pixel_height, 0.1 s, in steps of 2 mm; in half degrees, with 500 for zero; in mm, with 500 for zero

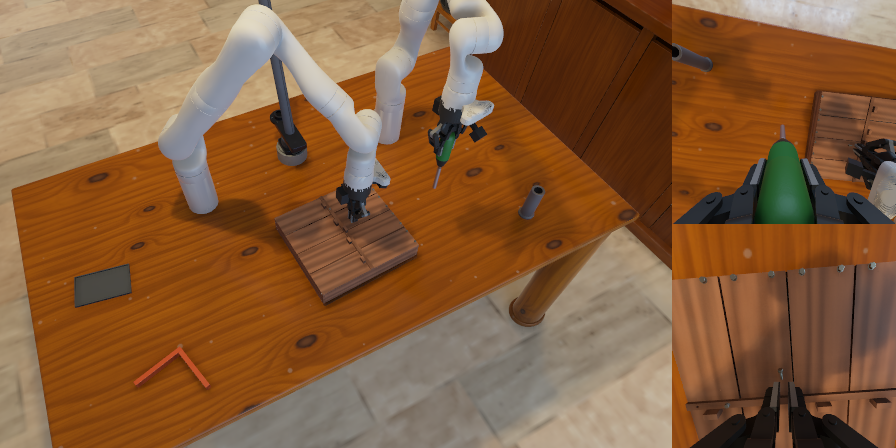R 55 1101 815, -5 100 -3, 44 0 -90, 8. L 283 894 883, -1 100 -1, -80 -2 -60, 37. Camera 1966, 0 82 58, 100 -1 0

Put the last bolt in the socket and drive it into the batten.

R352213433499478501501 L444143536500500500463
